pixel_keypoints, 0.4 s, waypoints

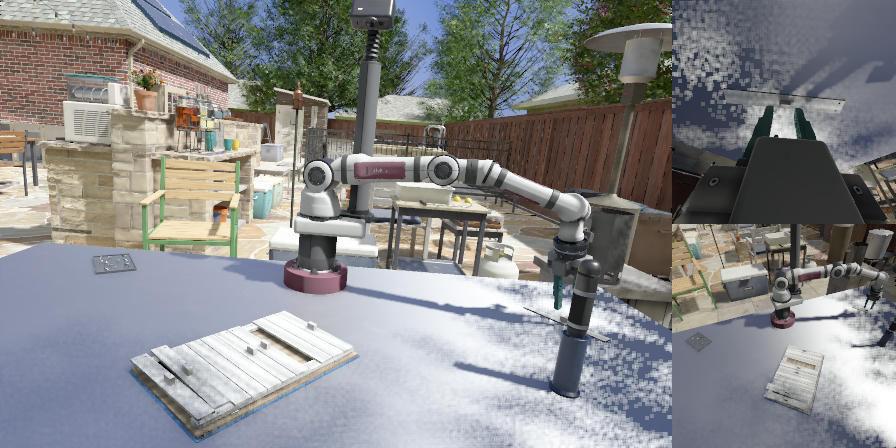R 538 195 973, 13 93 33, -54 -21 82, 30. Camera 396, 7 -97 -21

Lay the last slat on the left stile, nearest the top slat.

R729566506736642506716629506
